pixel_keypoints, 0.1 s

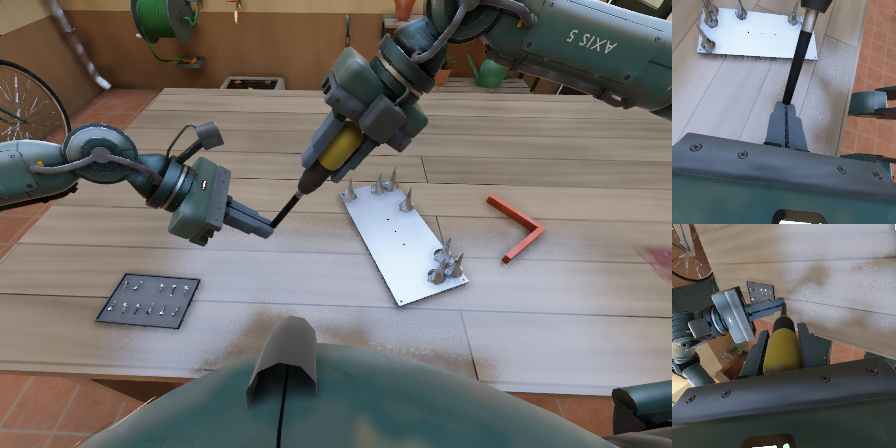R -15 -76 374, -60 59 54, 79 33 52, 35. L -110 6 448, 70 40 59, 13 75 -65, 2. Base. Camera 491, 0 -66 -75

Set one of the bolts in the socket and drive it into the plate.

R554292499481405524494415477 L349450499427517489428491509 B500500500
